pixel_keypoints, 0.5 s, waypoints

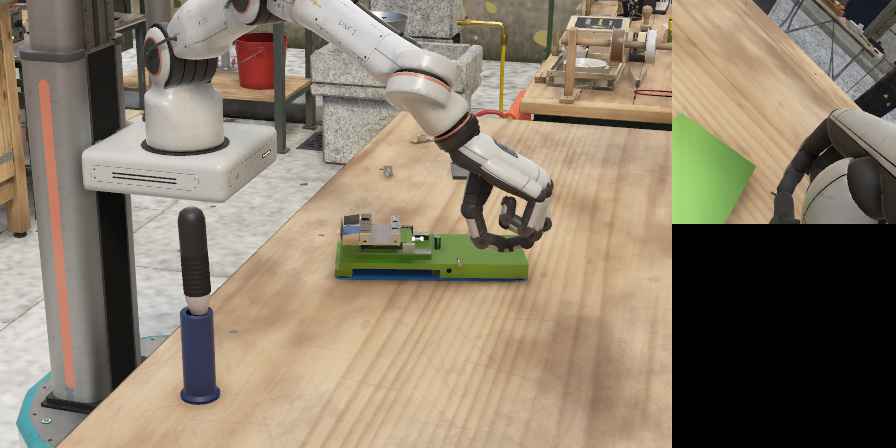R 247 43 1624, 0 94 34, 100 0 0, 0, tips 25 57 154, 27 73 156, 9 64 89, -15 61 80, -31 60 72. Base. Camera 1415, 0 -94 -34

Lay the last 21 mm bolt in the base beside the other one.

R662429523t501506497i501495498m500500500r500500500l501499500 B500500500
